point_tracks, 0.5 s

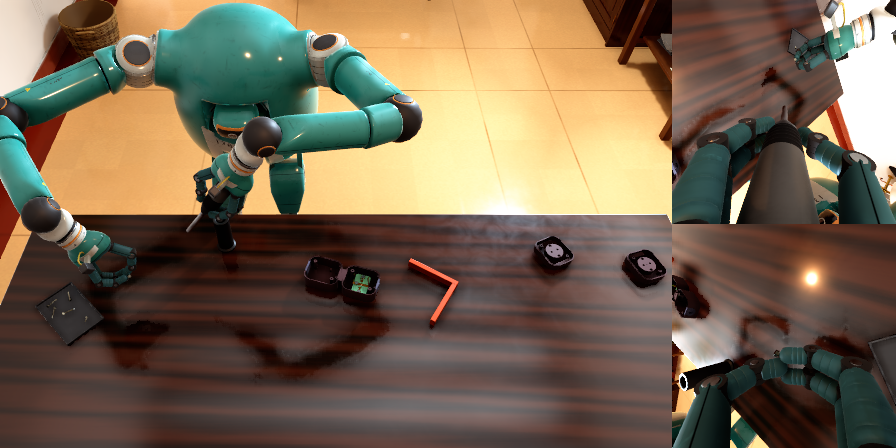R -469 118 1278, 51 58 63, -79 61 8, 0, tips 0 -5 128, 12 4 130, -12 4 130. L -263 -41 1179, -55 49 67, -72 -69 -8, 24, tips 0 22 145, 12 -18 145, -12 -20 147. Base. Camera 1935, 1 -64 -77
0: (85.5, 245.6, 1.202)
1: (130.8, 272.5, 1.278)
2: (124.1, 277.8, 1.279)
3: (0.000, -0.005, 0.128)
4: (0.012, 0.004, 0.130)
5: (-0.012, 0.004, 0.130)
10: (233.9, 171.1, 1.099)
11: (201.3, 195.8, 1.177)
12: (216.8, 210.5, 1.181)
13: (0.000, 0.022, 0.145)
14: (0.012, -0.018, 0.145)
15: (-0.012, -0.020, 0.147)
base: (0.000, 0.000, 0.000)

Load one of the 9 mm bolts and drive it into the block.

0: (105.9, 237.5, 1.223)
1: (154.8, 261.1, 1.288)
2: (149.2, 267.7, 1.289)
4: (0.012, 0.003, 0.128)
5: (-0.012, 0.003, 0.129)
10: (243.9, 194.3, 1.096)
11: (205.0, 218.0, 1.162)
12: (216.9, 225.0, 1.175)
13: (0.000, 0.004, 0.138)
14: (0.012, -0.004, 0.140)
15: (-0.012, -0.007, 0.142)
